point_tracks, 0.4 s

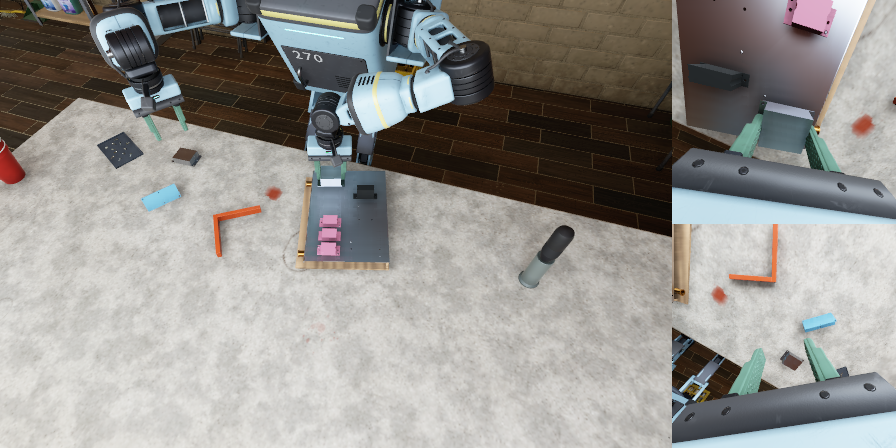R -403 -230 934, 3 59 81, -86 43 -28, 55. L -14 -138 1059, 2 58 81, -100 0 2, 56. Base. Camera 857, -3 -59 -81
0: (148.7, 85.5, 0.837)
1: (184.4, 123.2, 0.944)
2: (154.4, 134.4, 0.923)
10: (328.6, 140.3, 0.962)
11: (316.4, 173.2, 1.060)
12: (343.7, 173.2, 1.058)
base: (0.000, 0.000, 0.000)

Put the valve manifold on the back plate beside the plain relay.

0: (148.0, 84.3, 0.834)
1: (184.0, 122.5, 0.941)
2: (153.8, 133.7, 0.920)
10: (328.2, 143.4, 0.970)
11: (318.4, 176.0, 1.069)
12: (341.8, 176.1, 1.066)
